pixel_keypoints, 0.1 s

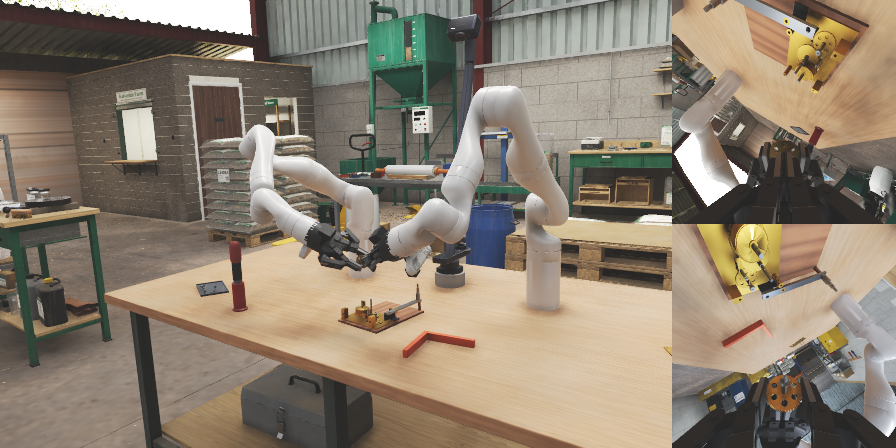R 58 94 1413, 85 46 -26, 52 -64 56, 35. L 88 88 1376, -45 31 84, -55 65 -53, 3. Camera 1297, -5 -98 -18

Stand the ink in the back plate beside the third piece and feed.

R483519500513564496527537503 L557530500531551502534546499
